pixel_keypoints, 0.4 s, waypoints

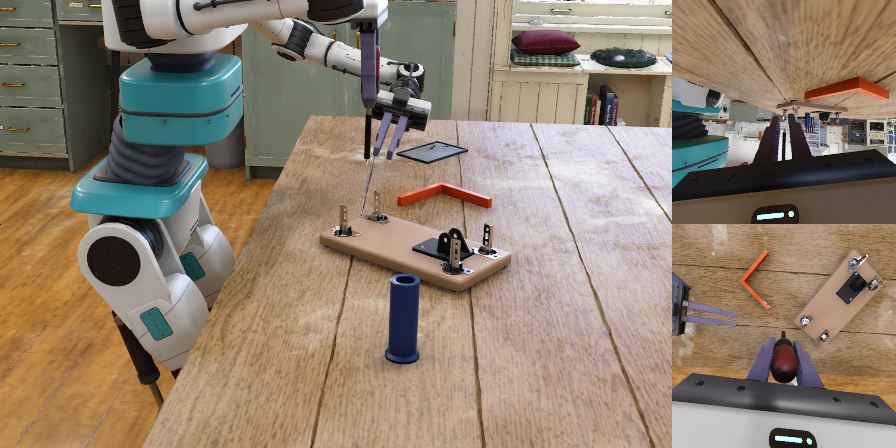R 64 -246 1653, 3 93 36, -18 36 -91, 33. L 98 -151 1859, -27 67 -69, 96 26 -12, 17. Base. Camera 619, 1 -93 -36

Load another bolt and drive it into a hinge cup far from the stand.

R527212446529314438527318456 L583302518570379550557371546 B500500500
